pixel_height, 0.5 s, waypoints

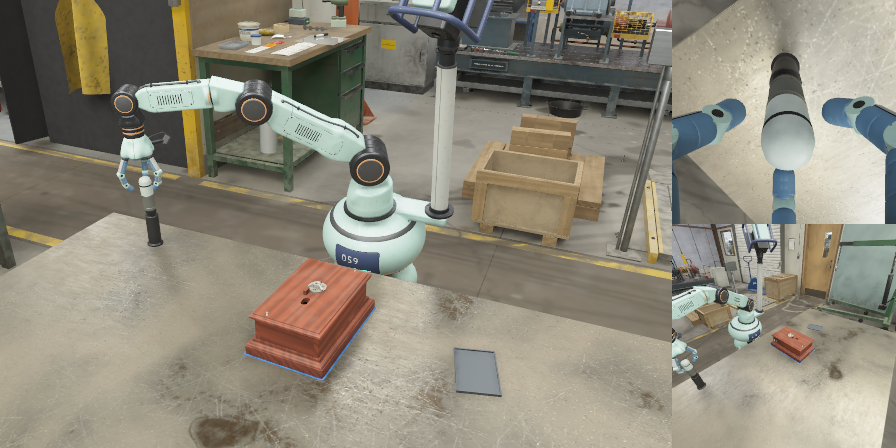R -554 704 1634, 4 100 4, 12 3 -99, 61, tips 0 -39 146, 34 19 147, -34 19 147. Base. Camera 907, 1 45 89, 100 -2 0

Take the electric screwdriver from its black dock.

R147203137500500500501t500500501i500500500m500500500
